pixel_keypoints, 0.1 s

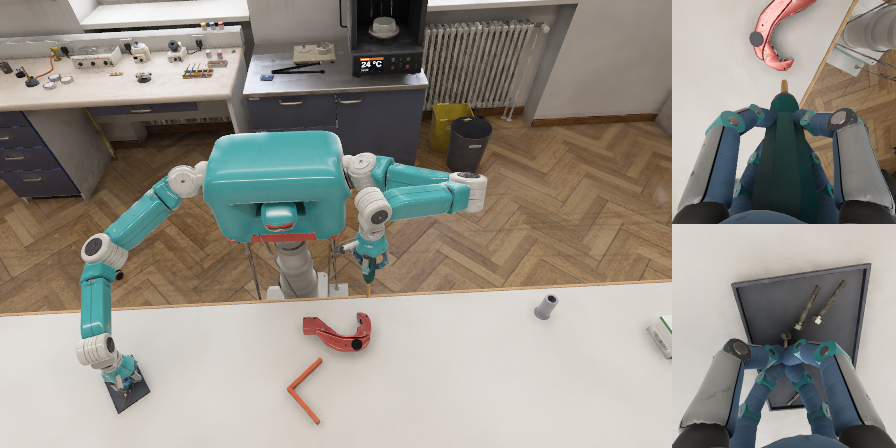R -613 466 1164, 3 67 74, -97 -14 17, 0, tips 0 -7 118, 5 0 117, 0 6 118, -6 0 117. L 90 106 1034, 3 68 74, -94 -24 25, 25, tips 0 20 122, 19 0 123, 0 -19 123, -20 0 123. Base. Camera 1930, -4 -67 -74

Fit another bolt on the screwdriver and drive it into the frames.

R278706500302732498290728501t500491505i512500506m500511506r488500507 L534513499527555497538559501t501482491i471497482m503528482r527497485 B500500500
